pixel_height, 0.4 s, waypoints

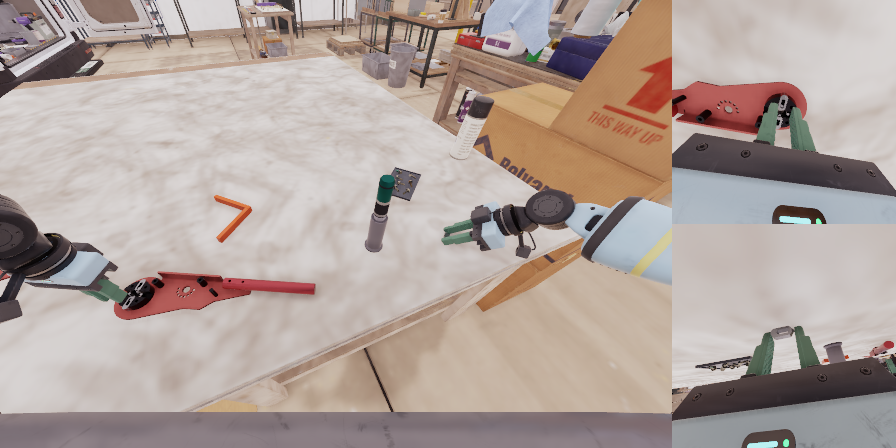R 299 470 367, -60 75 29, -43 1 -90, 30. L -439 421 182, 0 100 0, -100 0 7, 18. Base. Head 0 49. Camera 487, 0 76 65, 100 0 0

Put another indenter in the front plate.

R448233023497500495498 L111294065500499500500 B500500500 E501500
